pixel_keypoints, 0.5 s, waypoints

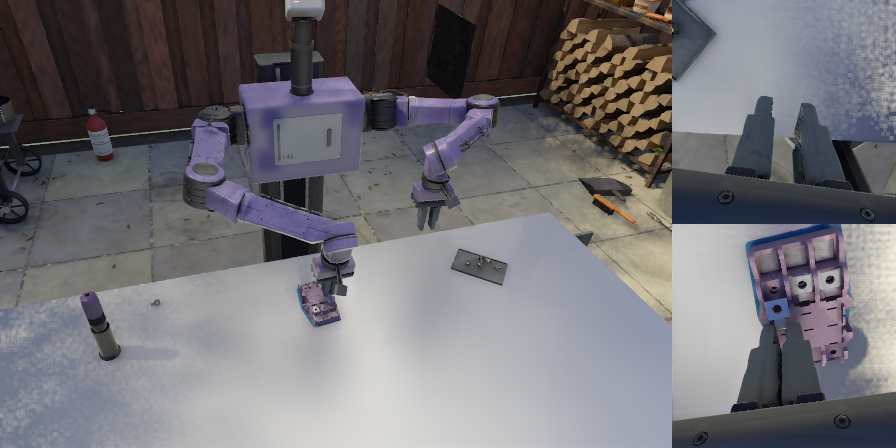R -20 165 1228, -13 64 76, -93 18 -31, 7. L 242 -1 1297, -5 78 62, -98 8 -17, 20. Base. Camera 958, 4 -78 -62

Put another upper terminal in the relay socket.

R498562502496600501489604503 B500500500
